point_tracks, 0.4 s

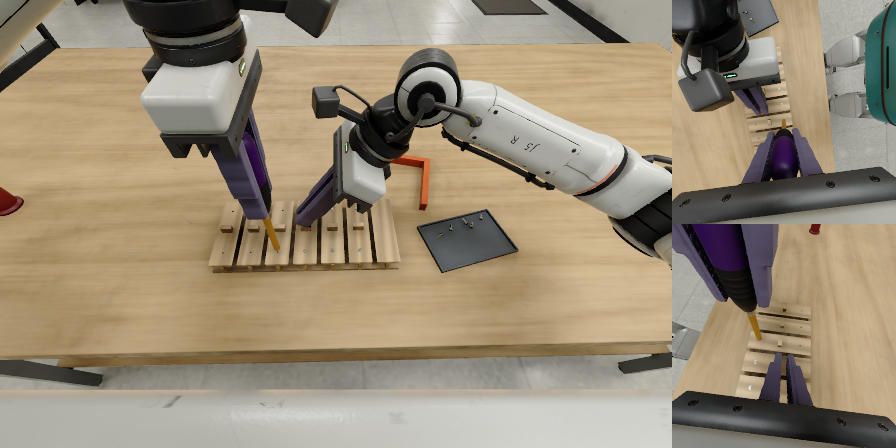R -51 -15 456, -56 48 68, 0 -82 58, 10. L -95 -34 334, 0 57 82, 0 82 -57, 31. Base. Camera 420, 0 -58 -82
0: (346.6, 169.8, 0.374)
1: (303.8, 221.1, 0.447)
2: (304.9, 207.0, 0.464)
10: (223.6, 104.6, 0.235)
11: (253.4, 212.2, 0.319)
12: (260.2, 180.1, 0.348)
base: (0.000, 0.000, 0.000)

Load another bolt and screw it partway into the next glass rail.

0: (346.4, 170.2, 0.375)
1: (303.8, 221.5, 0.448)
2: (304.9, 207.2, 0.465)
10: (225.2, 106.1, 0.237)
11: (256.1, 202.7, 0.330)
12: (258.7, 190.2, 0.341)
